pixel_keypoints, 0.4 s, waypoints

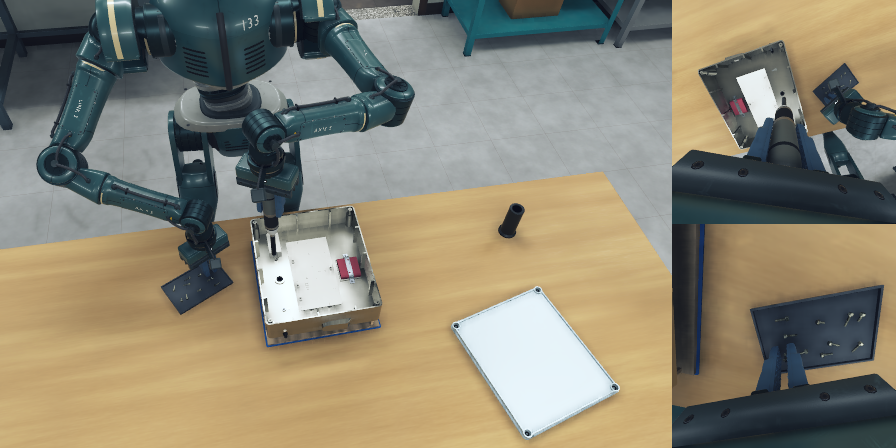R -316 112 1424, -4 62 79, -74 51 -44, 10. L -134 -33 1159, -4 62 78, -95 -27 17, 30. Base. Camera 1978, 4 -62 -79

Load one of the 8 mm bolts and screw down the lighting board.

R367523500376563499370568502 L430413499430472497438475502
